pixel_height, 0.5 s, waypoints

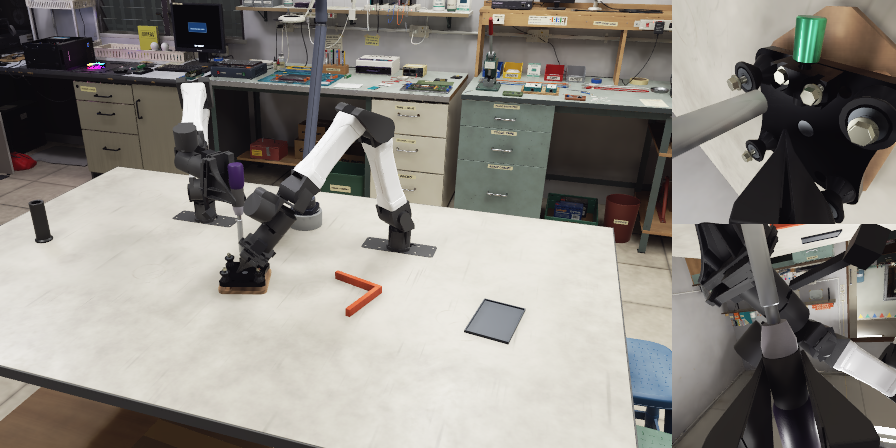R -241 576 1409, 80 11 -59, 59 5 81, 31. L -237 734 1351, -64 76 -15, 77 61 -18, 0. Camera 777, 0 41 91, 100 1 0

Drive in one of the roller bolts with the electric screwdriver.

R231195213507506496490 L239268043500500500500
